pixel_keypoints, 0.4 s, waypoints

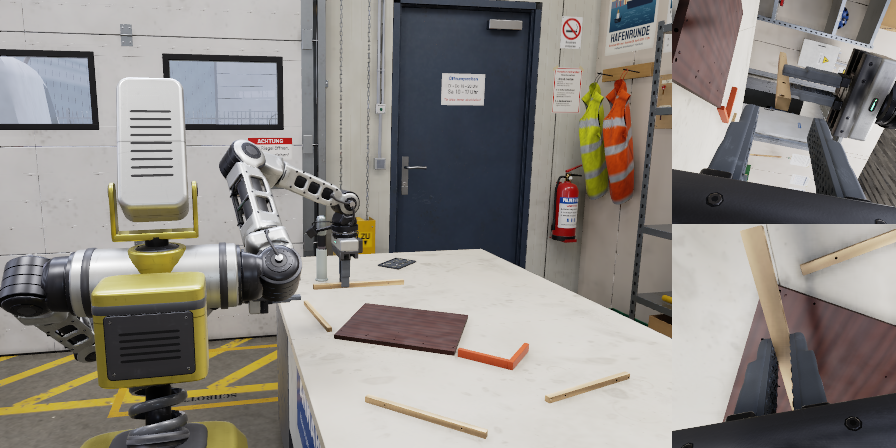R 22 150 1405, 0 98 18, -21 -17 96, 12. L -103 163 1379, 98 -4 20, -1 -99 -17, 40. Base. Camera 1301, 0 -98 -17

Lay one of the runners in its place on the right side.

R508517500509586504507583496 L434595508481576510480605509
